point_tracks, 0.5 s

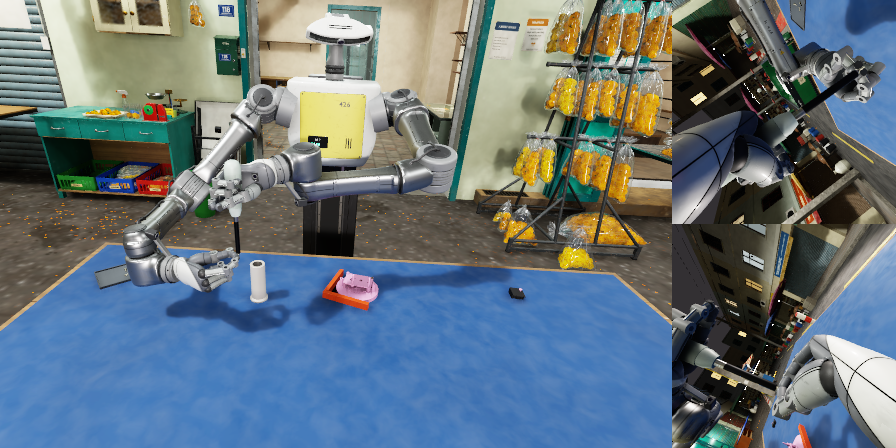R -225 76 849, 90 -32 30, 43 47 -77, 0, tips 19 45 122, 20 56 123, 7 48 68, -11 46 60. L -227 -37 725, -25 49 -83, 96 5 -26, 0, tips 19 -51 133, 17 -65 134, 7 -41 79, -10 -36 73. Base. Camera 628, 5 -90 -43
0: (184.3, 274.9, 0.814)
1: (236.4, 253.6, 0.857)
2: (238.4, 258.3, 0.841)
3: (0.019, 0.045, 0.122)
4: (0.020, 0.056, 0.123)
5: (0.007, 0.048, 0.068)
6: (-0.011, 0.046, 0.060)
10: (247.1, 179.9, 0.825)
11: (224.1, 204.2, 0.723)
12: (215.1, 203.8, 0.728)
13: (0.019, -0.051, 0.133)
14: (0.017, -0.065, 0.134)
15: (0.007, -0.041, 0.079)
16: (-0.010, -0.036, 0.073)
base: (0.000, 0.000, 0.000)

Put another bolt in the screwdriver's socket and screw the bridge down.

0: (184.9, 275.4, 0.811)
1: (236.9, 253.4, 0.856)
2: (239.0, 258.0, 0.841)
3: (0.020, 0.053, 0.118)
4: (0.021, 0.051, 0.120)
6: (-0.011, 0.046, 0.061)
10: (247.3, 180.3, 0.825)
11: (224.4, 204.7, 0.723)
12: (215.4, 204.3, 0.728)
13: (0.019, -0.054, 0.132)
14: (0.017, -0.063, 0.133)
15: (0.007, -0.043, 0.074)
16: (-0.010, -0.041, 0.066)
